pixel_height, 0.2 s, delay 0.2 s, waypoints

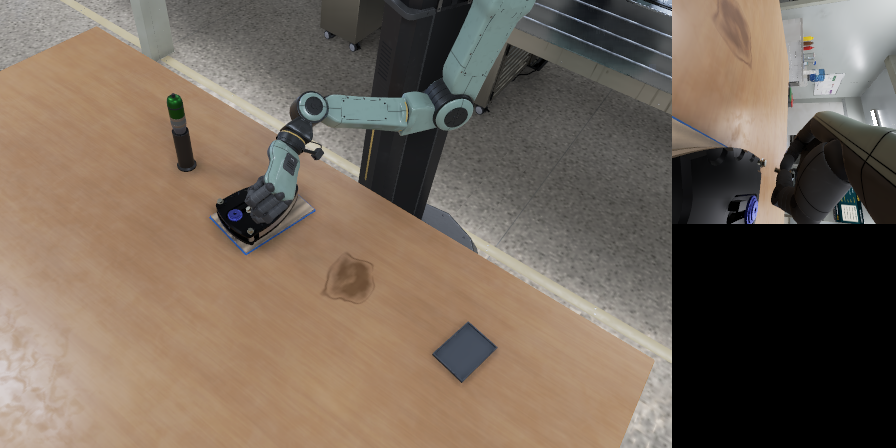R -123 910 764, -71 64 -31, 26 -17 -95, 0, tips 23 45 128, 25 64 131, 8 52 84, -14 50 75. Base. Camera 998, 6 77 63, 100 -7 0

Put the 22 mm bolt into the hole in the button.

R232206082504496526500t500502499i500499500m500500499r500500499 B500500500
